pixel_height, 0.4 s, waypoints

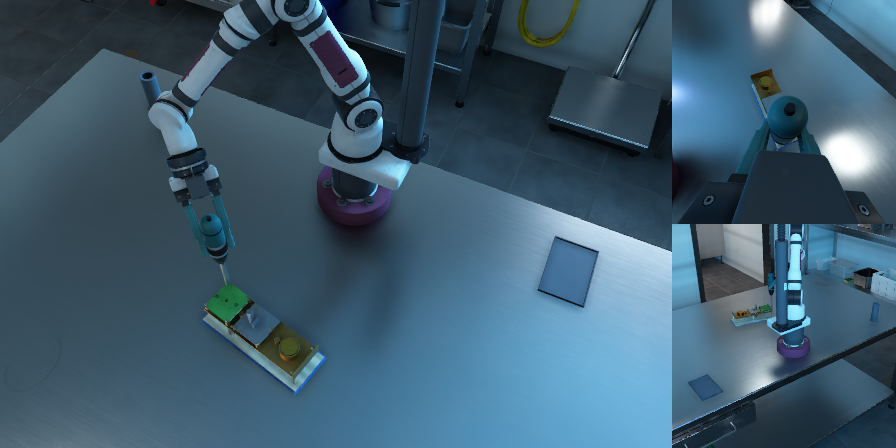R -214 923 605, 26 77 -59, -92 0 -40, 36. Camera 1128, 0 82 58, 100 0 0

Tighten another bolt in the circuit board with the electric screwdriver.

R216245203500500500464
